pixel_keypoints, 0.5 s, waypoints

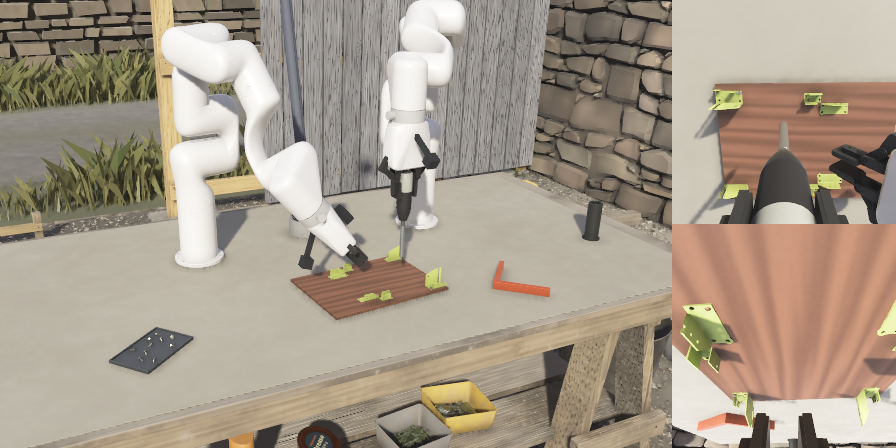R 44 70 1670, 58 61 54, -42 -34 84, 16. L 152 -85 1607, -1 93 36, -87 17 -46, 34. Camera 765, 1 -93 -36

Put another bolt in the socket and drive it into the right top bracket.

R526486548544550542537542542 L609373527599451530614448524
